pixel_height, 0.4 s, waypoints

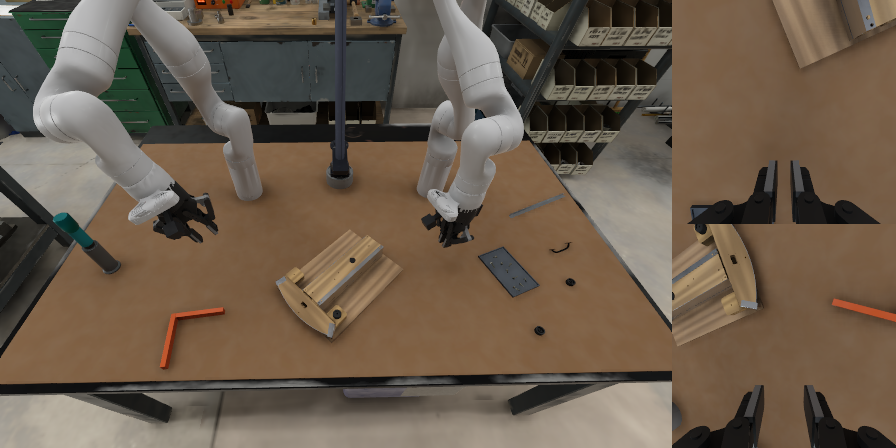R -305 542 443, 30 95 6, -87 30 -39, 33. L 293 632 493, 0 100 0, -37 0 93, 11. Camera 772, 0 76 65, 100 0 0

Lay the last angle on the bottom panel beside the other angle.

R202229231500500500500 L489212144501498500500
